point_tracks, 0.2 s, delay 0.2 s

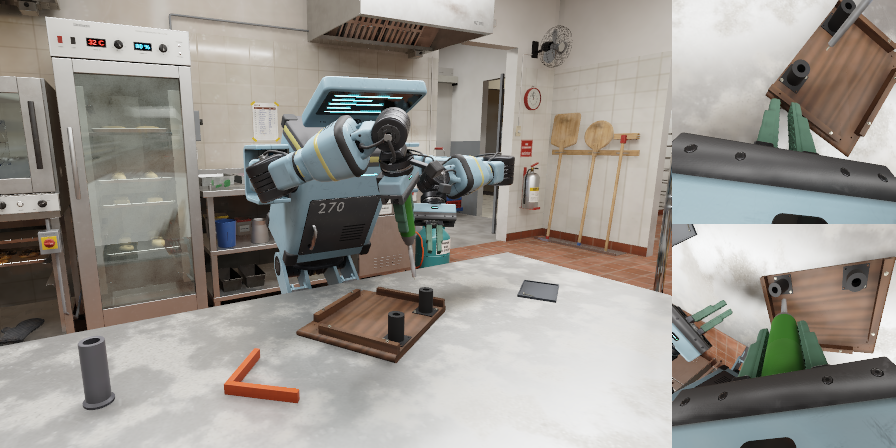R 152 -5 910, 22 85 48, -43 53 -73, 33. L 255 63 1092, -8 90 -44, -99 -4 11, 12. Base. Camera 421, -1 -98 -19
0: (397.1, 170.1, 0.852)
1: (409.1, 214.2, 0.930)
2: (401.5, 227.0, 0.891)
10: (432.6, 206.5, 1.144)
11: (427.3, 246.9, 1.094)
12: (439.8, 247.4, 1.090)
base: (0.000, 0.000, 0.000)

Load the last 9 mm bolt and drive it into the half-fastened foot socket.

0: (408.4, 169.6, 0.830)
1: (412.9, 226.1, 0.876)
2: (405.8, 231.2, 0.839)
10: (433.3, 208.0, 1.141)
11: (439.7, 250.0, 1.093)
12: (450.3, 249.1, 1.102)
base: (0.000, 0.000, -0.001)
